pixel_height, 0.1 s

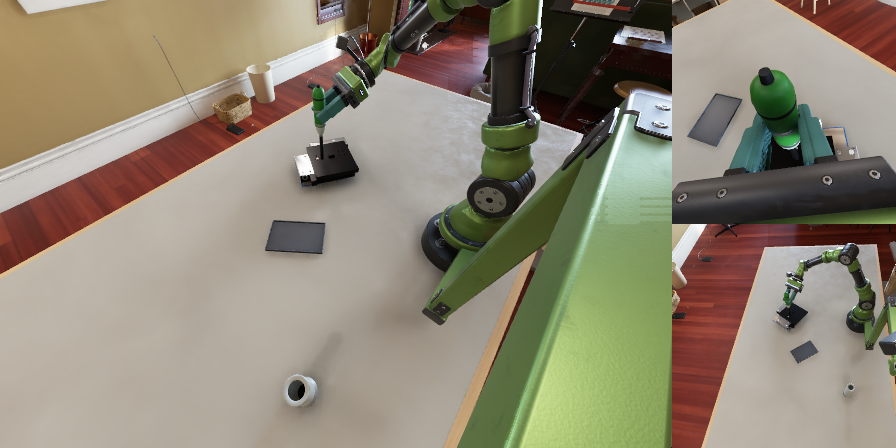R -41 332 604, -78 54 -31, -37 0 93, 31. Camera 537, 0 81 59, 100 0 0

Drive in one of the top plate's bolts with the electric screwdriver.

R320114199501500499469
